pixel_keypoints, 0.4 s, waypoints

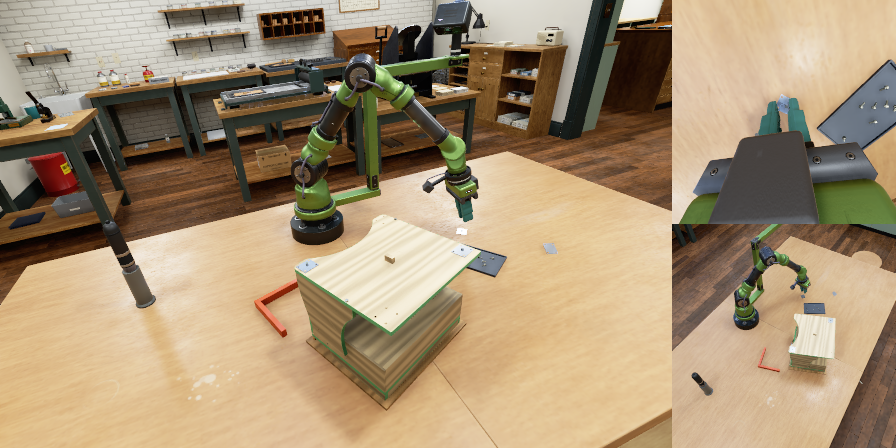R 384 -27 1041, 34 78 52, 19 48 -85, 15. Camera 1350, -9 -86 -50

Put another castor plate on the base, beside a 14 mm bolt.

R620453520
